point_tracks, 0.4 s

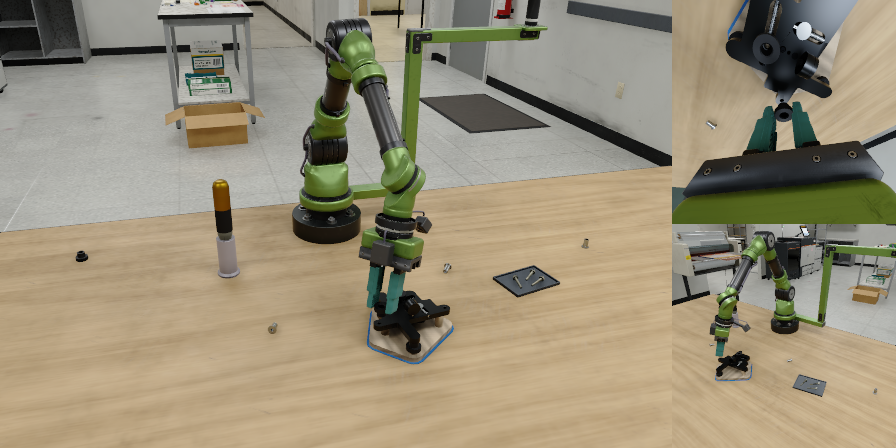R 80 135 980, -14 96 23, 85 23 -47, 25. Camera 1404, 0 -89 -45
0: (392.6, 234.7, 0.952)
1: (370.0, 297.7, 0.990)
2: (393.3, 305.4, 0.969)

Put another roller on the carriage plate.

0: (391.1, 235.9, 0.954)
1: (374.1, 301.1, 0.985)
2: (384.5, 304.5, 0.975)
